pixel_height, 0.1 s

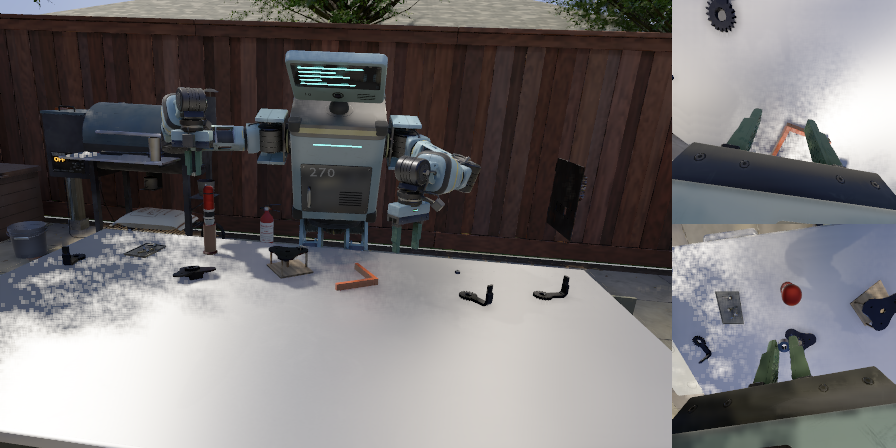R -421 241 1344, 0 100 0, 100 0 -1, 15. L 207 385 1145, 0 100 0, -82 0 -57, 60. Base. Camera 522, 1 28 96, 100 -5 0

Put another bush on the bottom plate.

R193170282500500500494 L405245137500500500500 B509534500
